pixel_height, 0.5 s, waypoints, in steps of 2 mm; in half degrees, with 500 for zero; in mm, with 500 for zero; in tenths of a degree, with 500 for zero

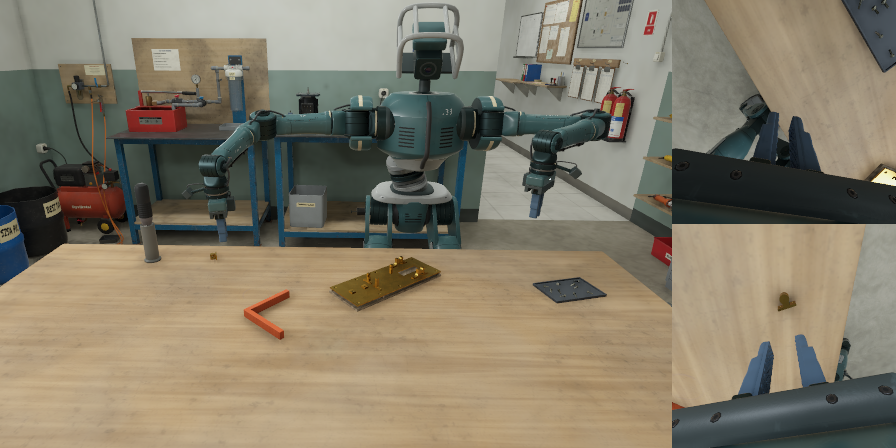R -329 509 1203, 4 100 1, -18 0 98, 27. L 586 446 1230, 0 100 0, -66 0 -75, 14. Base. Camera 1347, 0 37 93, 100 0 0

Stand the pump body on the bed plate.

R213239411499493505500 L534212450 B500500500
